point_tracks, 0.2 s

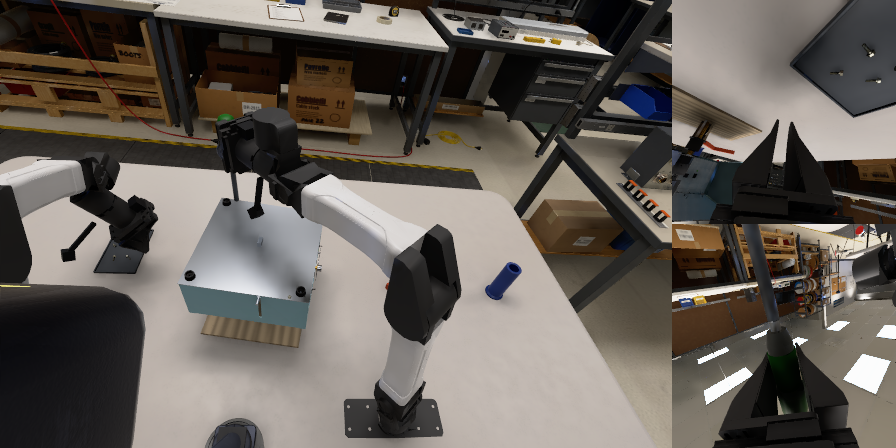R -226 -153 687, -70 -51 51, -72 44 -54, 29. L -467 57 805, 35 49 80, -52 -61 60, 14. Camera 1497, 12 -70 -71
0: (259.6, 174.3, 0.627)
1: (236.3, 145.4, 0.701)
2: (215.1, 153.1, 0.674)
10: (96.5, 222.2, 0.709)
11: (141.0, 242.0, 0.815)
12: (143.4, 251.3, 0.794)

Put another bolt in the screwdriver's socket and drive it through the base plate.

0: (259.5, 174.5, 0.627)
1: (234.3, 146.2, 0.698)
2: (217.3, 152.3, 0.677)
10: (95.8, 221.8, 0.712)
11: (137.9, 243.3, 0.818)
12: (138.8, 253.5, 0.797)
